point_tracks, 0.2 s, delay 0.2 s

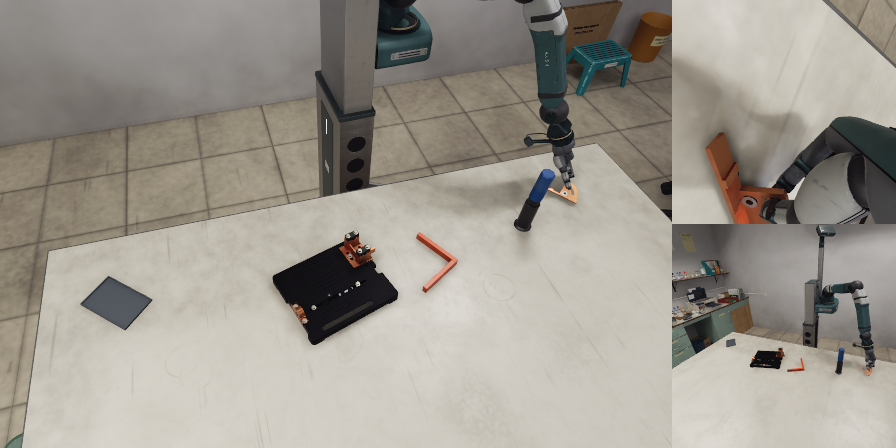R 695 -116 1434, 20 98 -6, 50 -5 87, 0, tips 15 38 124, 17 54 125, 7 45 63. Base. Camera 1047, 0 -65 -76
0: (558.3, 145.3, 1.442)
1: (567.3, 184.1, 1.425)
2: (567.8, 184.3, 1.443)
3: (0.015, 0.038, 0.124)
4: (0.017, 0.054, 0.125)
5: (0.007, 0.045, 0.063)
base: (0.000, 0.000, 0.000)

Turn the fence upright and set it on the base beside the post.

0: (558.3, 145.3, 1.442)
1: (567.1, 184.0, 1.421)
2: (567.9, 184.3, 1.447)
3: (0.015, 0.029, 0.124)
4: (0.015, 0.064, 0.125)
5: (0.007, 0.042, 0.067)
